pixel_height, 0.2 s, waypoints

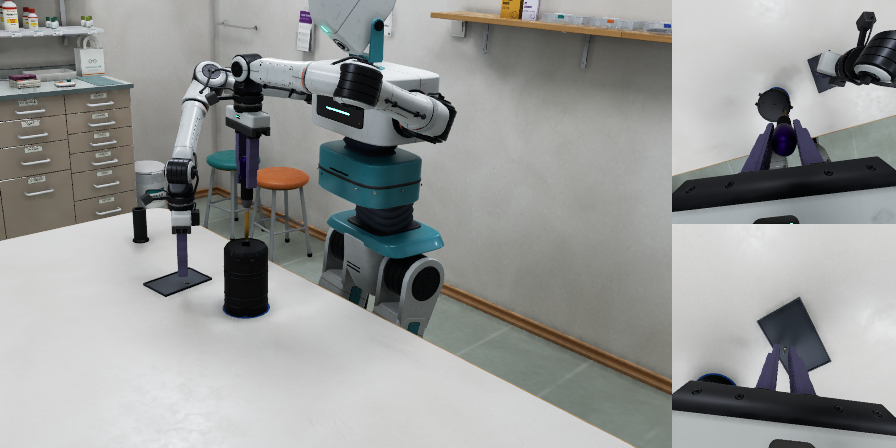R -364 761 1674, 0 100 -4, -20 4 98, 16. L -190 491 1596, -2 100 0, -57 -1 82, 35. Base. Camera 805, 1 35 94, 100 -4 0

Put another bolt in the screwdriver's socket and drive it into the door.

R180270040504510504501 L246181310500499499465 B500500500
